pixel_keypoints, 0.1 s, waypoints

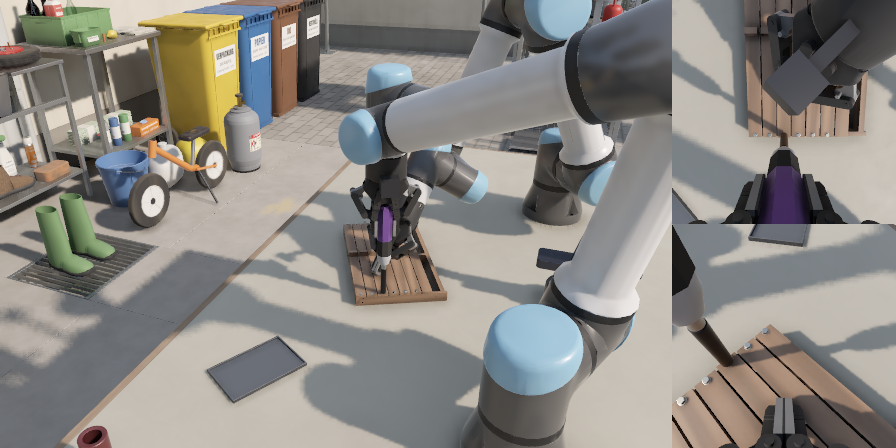R 95 83 1210, -41 91 -5, -75 -31 59, 0. L 93 0 1082, 2 87 49, 100 -5 5, 27. Camera 1454, -2 -88 -47

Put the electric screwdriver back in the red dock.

R565491506547570508539565508 L549414502557499501537501501
